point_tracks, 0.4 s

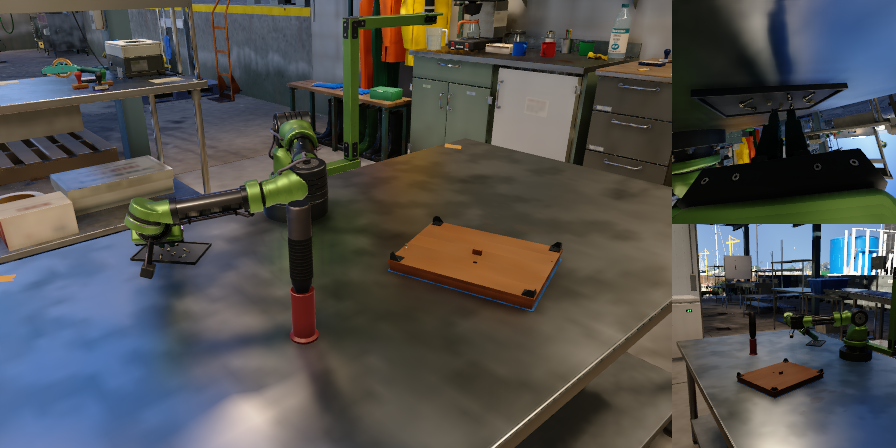R -372 35 1171, -13 23 96, -98 8 -15, 11. Camera 534, -2 -91 -40
0: (154.8, 227.0, 1.055)
1: (172.7, 238.5, 1.173)
2: (158.2, 239.8, 1.169)

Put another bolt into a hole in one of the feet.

0: (155.8, 234.8, 1.058)
1: (173.2, 242.8, 1.177)
2: (158.7, 244.1, 1.172)
